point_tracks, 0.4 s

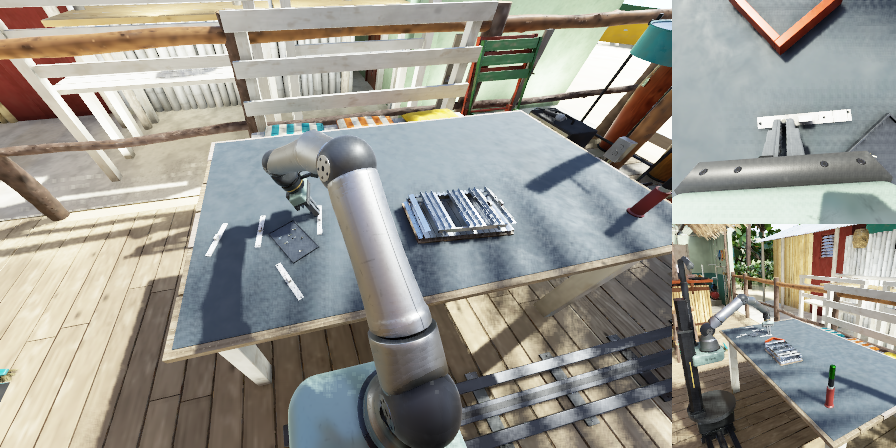R -70 -47 869, 46 58 67, 5 74 -67, 6. Base. Camera 630, 0 -67 -74
0: (295.1, 186.2, 0.789)
1: (314.9, 207.0, 0.878)
2: (314.8, 212.3, 0.860)
base: (0.000, 0.000, 0.000)

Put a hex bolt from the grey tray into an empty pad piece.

0: (295.3, 186.8, 0.788)
1: (315.1, 207.8, 0.876)
2: (315.0, 212.6, 0.860)
